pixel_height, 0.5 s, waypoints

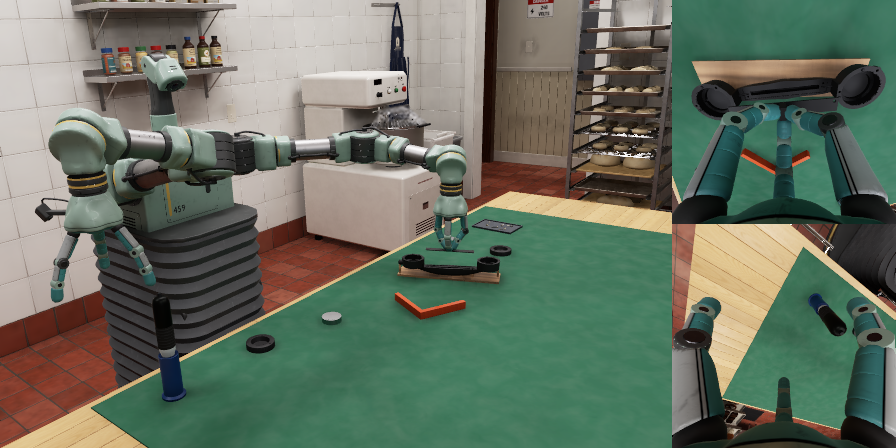R -410 370 938, 0 100 0, 64 0 77, 142, tips 0 -82 147, 71 41 147, -71 41 147. L 294 572 1579, -1 100 -1, 98 1 18, 5, tips 0 9 147, 11 -6 146, -9 -5 146. Base. Camera 671, -1 30 95, 100 5 0

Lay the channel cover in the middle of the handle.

R103276301500500500500 L450245097500499500495t501493496i490507494m506503497 B500500500
